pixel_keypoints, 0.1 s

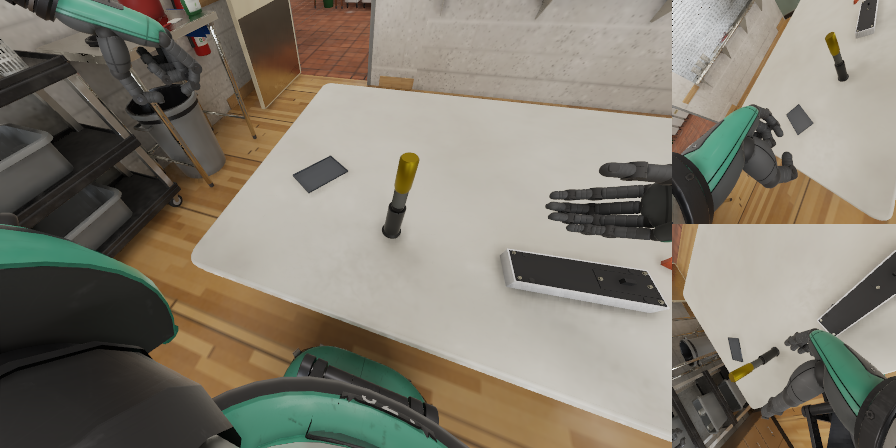R 322 -48 293, -90 -14 41, 39 17 90, 96, tips 15 -12 123, 21 106 124, 4 106 125, -12 107 122, -28 104 102. L -262 -203 368, 6 57 82, -86 44 -25, 15, tips 18 -26 107, 18 -68 108, 6 -44 74, -9 -41 66, -21 -39 59. Base. Head 20 46. Camera 487, -6 -57 -82

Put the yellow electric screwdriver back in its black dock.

R897439423795429466742456466t500500500i500500500m500501500r500500500l500499500 L278163500t500500500m500500500r500500500l500500500 B500500500 E500500
